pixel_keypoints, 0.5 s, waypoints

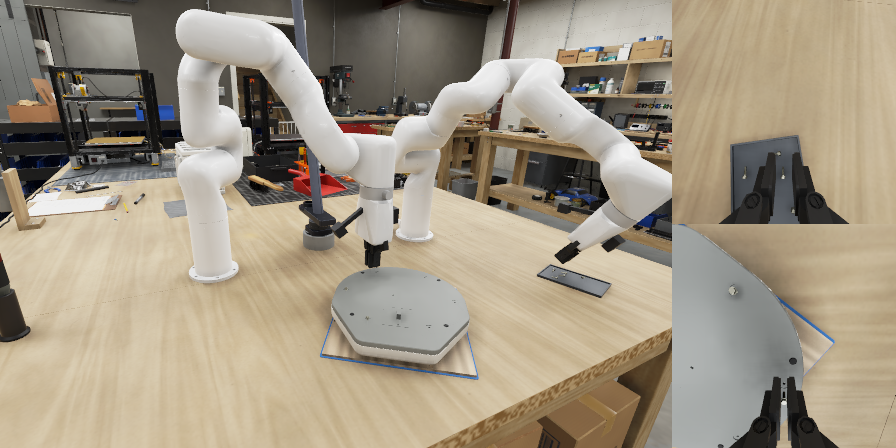R 88 78 867, -1 94 34, -43 -31 84, 6. L 621 78 966, -31 64 70, 83 -18 53, 17. Camera 456, 2 -94 -34

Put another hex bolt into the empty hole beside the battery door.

R537483505536556508533551501 L763512509729552506724555510
